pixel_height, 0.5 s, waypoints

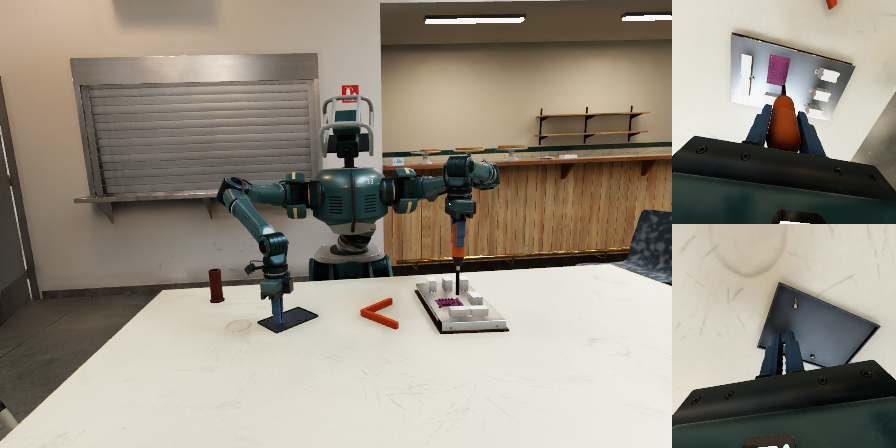R -176 441 1015, 0 100 0, 21 0 98, 6. L 337 256 1083, 0 100 1, 0 -1 100, 34. Base. Camera 467, -1 18 98, 100 4 0

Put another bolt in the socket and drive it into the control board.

R276319015500500500494 L457239212500500500466 B500500500
